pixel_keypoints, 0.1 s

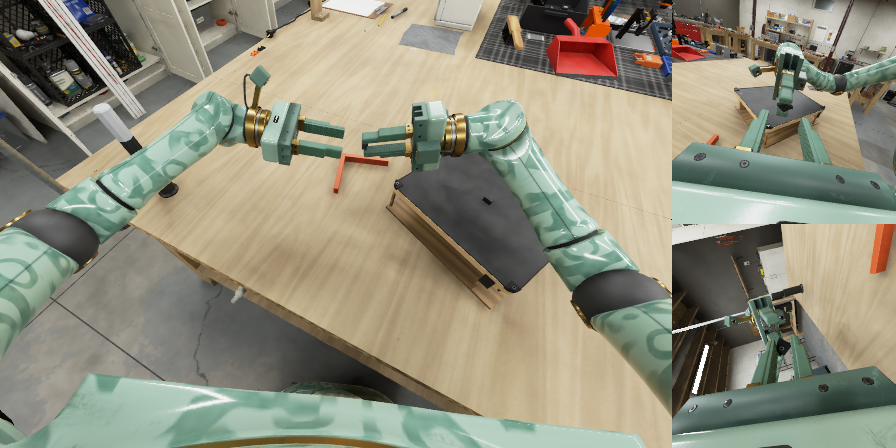R 60 -142 465, -98 4 20, 19 55 81, 20. L 1 -147 465, 99 16 7, -9 84 -54, 42. Base. Camera 1277, 0 -55 -84

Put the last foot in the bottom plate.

R625374466549375486551400471 L408346470473394498478358498
